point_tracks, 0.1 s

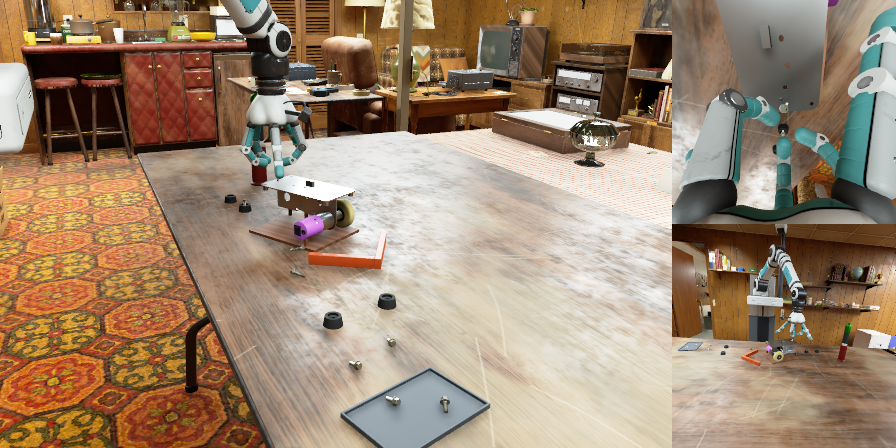R -131 -123 1230, 0 94 34, -99 -4 11, 26, tips 0 -21 133, 112 -37 130, 13 17 132, -13 17 132, -113 -37 129. Base. Camera 437, 0 -94 -35
0: (270.8, 107.0, 1.189)
1: (283.6, 164.7, 1.227)
2: (262.2, 164.0, 1.233)
3: (0.000, -0.021, 0.133)
4: (0.112, -0.037, 0.130)
5: (0.013, 0.017, 0.132)
6: (-0.013, 0.017, 0.132)
7: (-0.113, -0.037, 0.129)
base: (0.000, 0.000, 0.000)

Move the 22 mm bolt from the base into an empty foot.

0: (271.4, 107.7, 1.188)
1: (284.3, 165.5, 1.226)
2: (262.7, 164.8, 1.231)
4: (0.114, -0.037, 0.128)
7: (-0.113, -0.037, 0.128)
